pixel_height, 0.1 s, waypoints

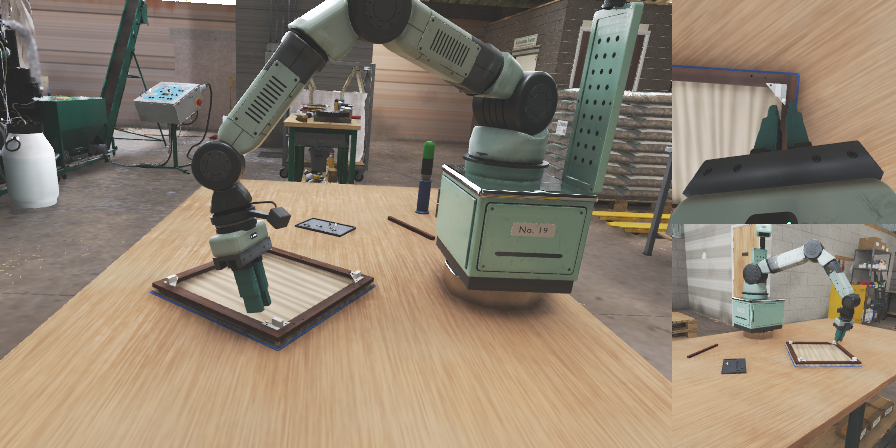R -107 340 667, 28 96 -10, -34 0 -94, 13. Camera 396, 2 29 96, 100 -5 0

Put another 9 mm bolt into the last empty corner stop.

R258292067501500501497
